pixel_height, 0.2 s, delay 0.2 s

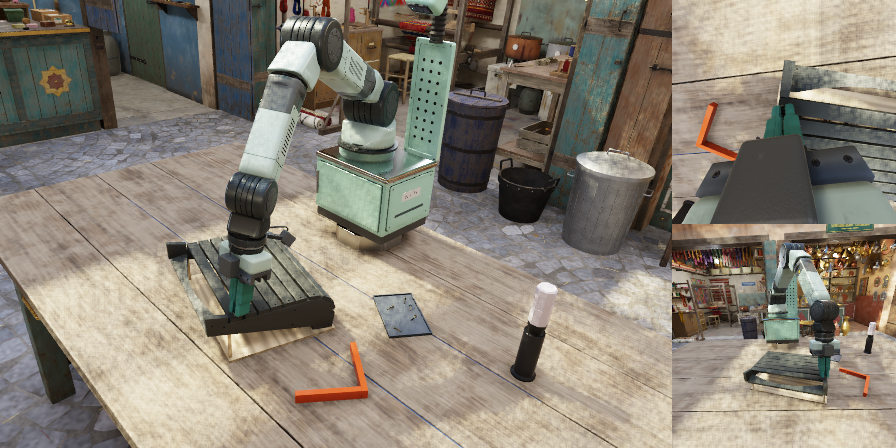R -154 598 782, -11 99 -13, -74 0 67, 6. Camera 713, 2 47 88, 100 -5 0

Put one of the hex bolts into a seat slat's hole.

R240308113500535500497
